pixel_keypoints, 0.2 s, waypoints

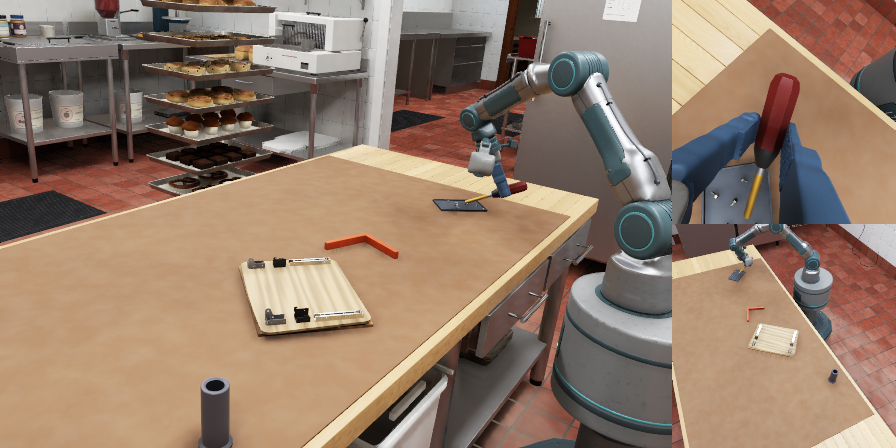R 511 -94 1834, 39 90 19, -23 30 -93, 30. Base. Camera 609, 7 -93 -36

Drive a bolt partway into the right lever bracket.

R651400501664453494665455509
